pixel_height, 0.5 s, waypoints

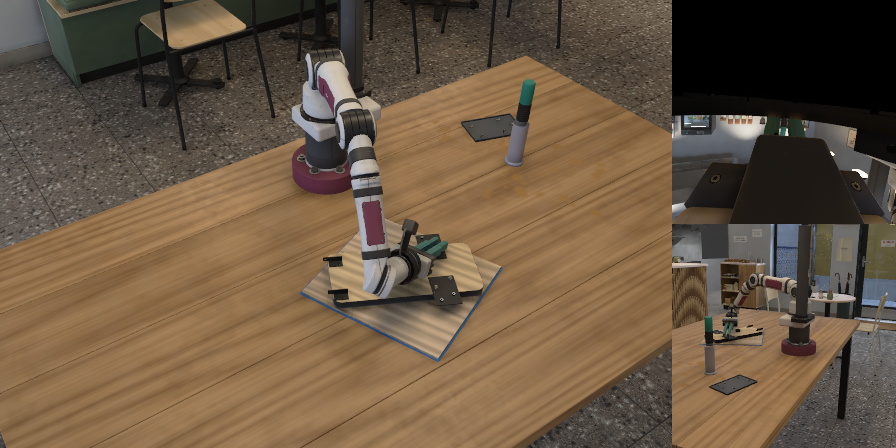R 211 1000 1093, 56 34 76, -81 0 59, 10. Camera 1045, 0 65 76, 100 0 0

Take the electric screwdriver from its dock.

R439237062496497498500
